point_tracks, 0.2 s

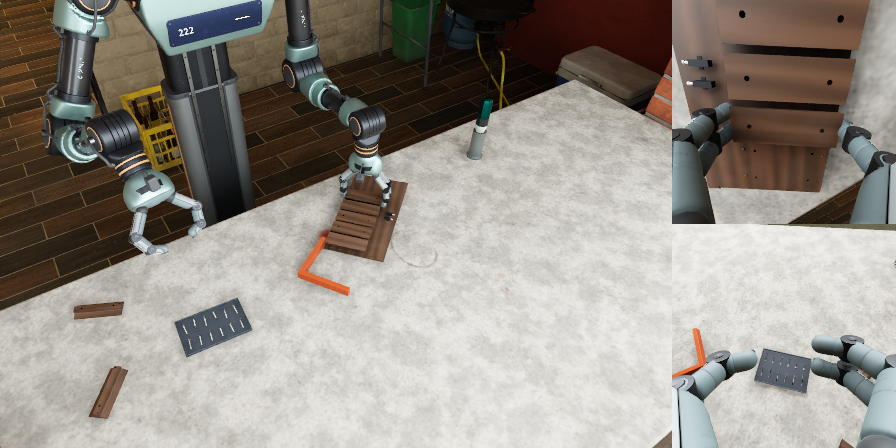R -289 39 958, 48 87 13, -74 48 -48, 47, tips 0 -32 130, 12 32 131, -12 31 131. L 79 -76 1410, 2 73 68, -95 -19 23, 98, tips 0 59 146, 12 -55 147, -12 -55 147. Base. Camera 964, 0 -71 -70
0: (145.5, 187.1, 0.942)
1: (195.0, 235.0, 0.974)
2: (163.4, 252.8, 0.942)
3: (0.000, -0.032, 0.130)
4: (0.012, 0.032, 0.131)
5: (-0.012, 0.031, 0.131)
10: (364.9, 159.4, 1.328)
11: (343.2, 191.2, 1.423)
12: (384.8, 199.0, 1.397)
13: (0.000, 0.059, 0.146)
14: (0.012, -0.055, 0.147)
15: (-0.012, -0.055, 0.147)
base: (0.000, 0.000, 0.000)

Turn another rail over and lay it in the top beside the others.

0: (145.5, 187.2, 0.942)
1: (195.1, 235.1, 0.974)
2: (163.3, 253.0, 0.942)
10: (364.9, 159.9, 1.329)
11: (345.8, 192.3, 1.422)
12: (382.2, 199.0, 1.399)
13: (0.000, 0.047, 0.147)
14: (0.012, -0.045, 0.148)
15: (-0.012, -0.045, 0.148)
